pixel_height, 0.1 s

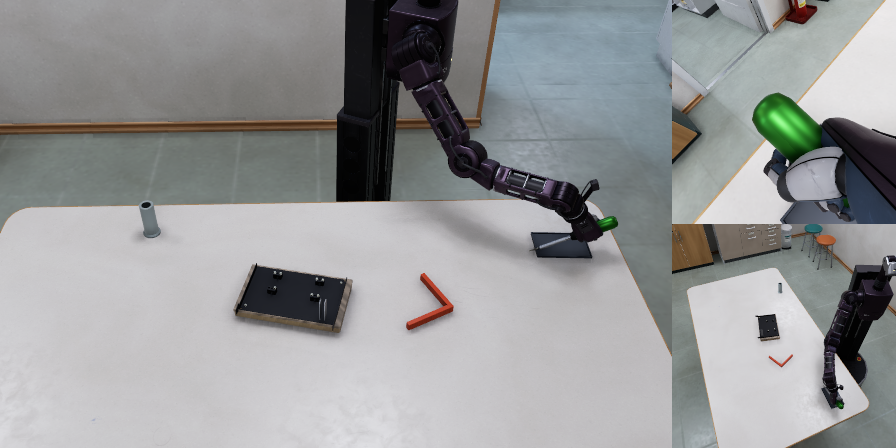R 713 1269 1431, 45 58 68, 44 52 -73, 0, tips 29 54 86, 17 31 57, 5 30 57, -7 27 54, -18 26 51. Base. Camera 1328, 0 66 75, 100 -1 0

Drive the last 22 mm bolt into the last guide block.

R593226058500500500500t499501498i501508489m499510492r499509492l500508489 B500500500
